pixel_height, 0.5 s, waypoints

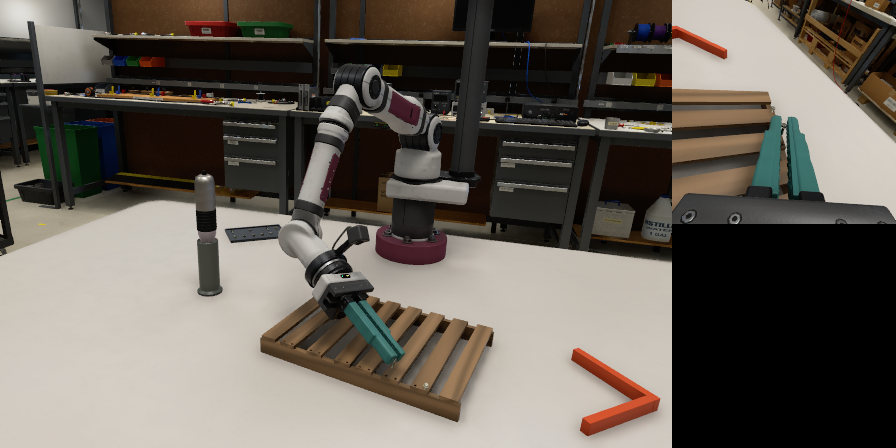R 86 364 572, 56 40 -73, -72 -20 -66, 6. Camera 428, 1 31 95, 100 -3 0

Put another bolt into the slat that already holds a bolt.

R412369051507501480499
